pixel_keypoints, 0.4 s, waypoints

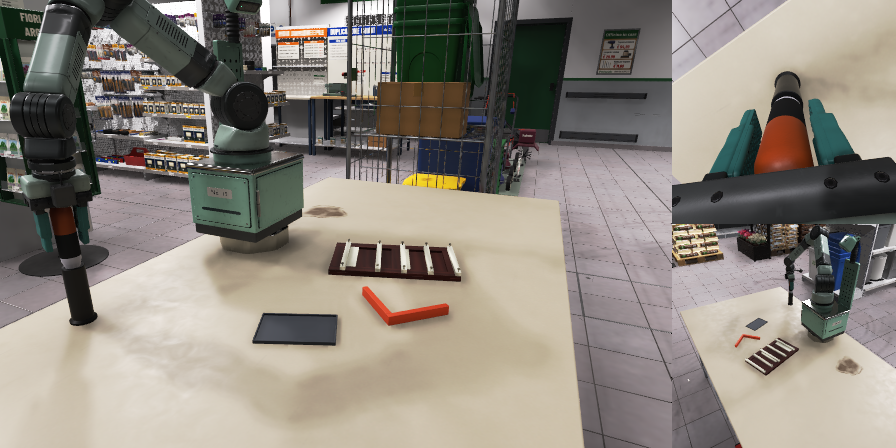R -495 29 804, -8 92 38, 70 -22 68, 48. Camera 450, 0 -95 -32

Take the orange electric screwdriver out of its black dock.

R219427504210529500251515500
